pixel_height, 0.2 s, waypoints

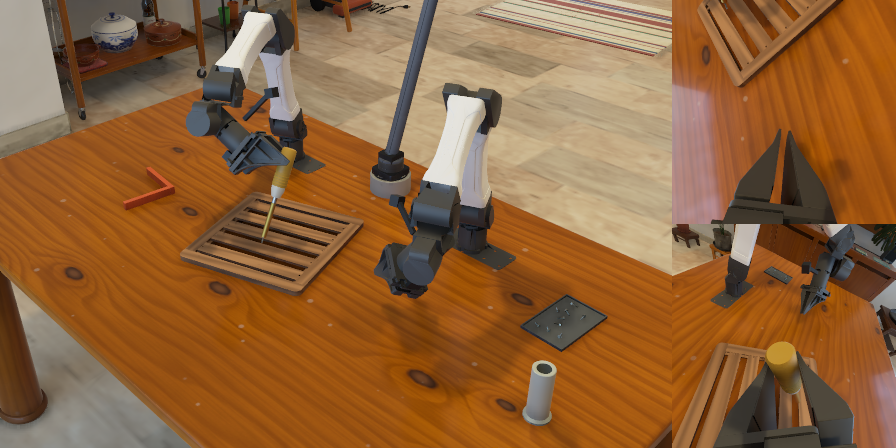R -115 818 1546, 70 50 -51, -29 -45 -84, 31. L 72 950 1328, -51 82 27, 85 44 29, 9. Camera 1026, -1 54 84, 100 2 0

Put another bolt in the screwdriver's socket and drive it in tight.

R264162208507522500490 L396280070491497495500
